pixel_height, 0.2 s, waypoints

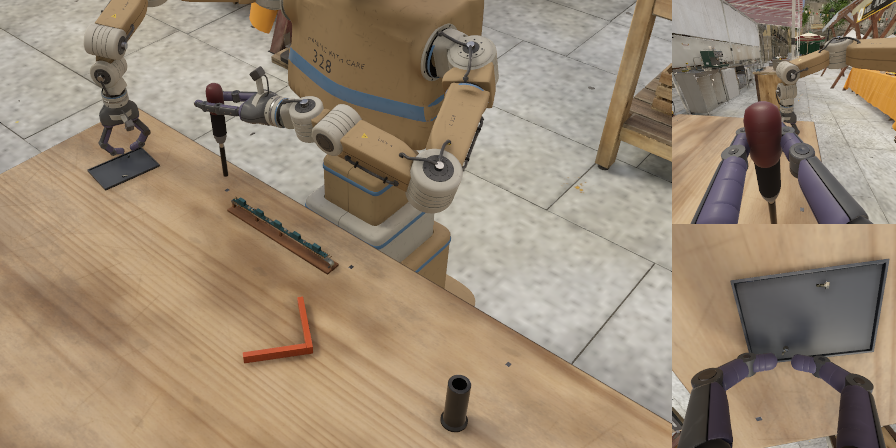R -533 1162 1563, -1 100 0, -87 -1 -49, 14, tips 0 -15 130, 0 15 131. L -255 872 1362, -82 12 56, 56 -2 83, 16, tips 0 -6 151, 0 -39 157. Base. Camera 1178, -1 67 74, 100 1 0

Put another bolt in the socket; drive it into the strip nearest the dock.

R127152014500500500499t500500500i500499500 L216095306500500500485t502447455i498565482 B500500500
